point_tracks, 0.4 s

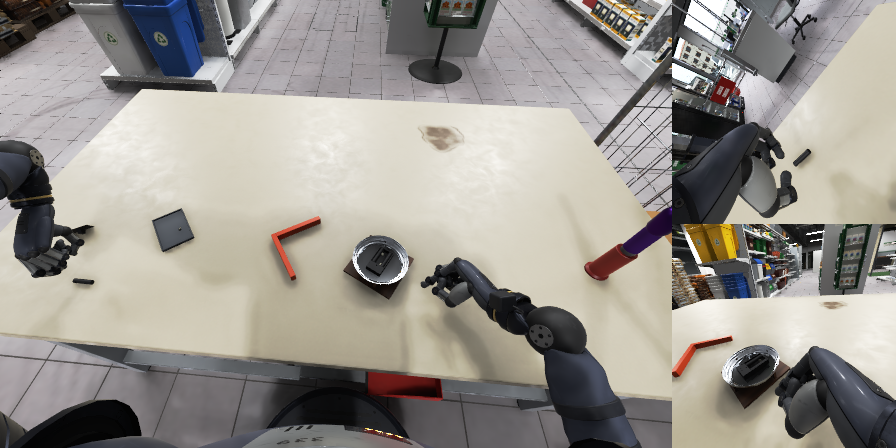R 190 127 591, -67 32 67, 13 -84 53, 0, tips 21 44 80, 17 47 124, 6 43 74, -10 40 66, -22 39 59. L -573 83 616, 26 60 75, 13 -79 59, 9, tips 17 -29 106, 18 -64 108, 6 -43 74, -10 -40 66, -21 -39 59. Base. Camera 1358, 0 -60 -80
0: (484.7, 271.7, 0.510)
1: (426.2, 288.1, 0.585)
2: (425.8, 279.0, 0.596)
3: (0.021, 0.044, 0.080)
4: (0.017, 0.047, 0.124)
5: (0.006, 0.043, 0.074)
6: (-0.010, 0.040, 0.066)
7: (-0.022, 0.039, 0.059)
10: (10.1, 228.5, 0.526)
11: (76.7, 255.1, 0.625)
12: (67.6, 266.8, 0.607)
13: (0.017, -0.029, 0.106)
14: (0.018, -0.064, 0.108)
15: (0.006, -0.043, 0.074)
16: (-0.010, -0.040, 0.066)
17: (-0.021, -0.039, 0.059)
base: (0.000, 0.000, 0.000)

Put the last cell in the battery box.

0: (484.8, 271.8, 0.510)
1: (426.3, 288.1, 0.586)
2: (425.9, 279.0, 0.596)
4: (0.017, 0.048, 0.125)
10: (11.4, 229.7, 0.529)
11: (76.5, 256.1, 0.628)
12: (67.6, 267.8, 0.611)
16: (-0.010, -0.040, 0.065)
17: (-0.022, -0.039, 0.059)
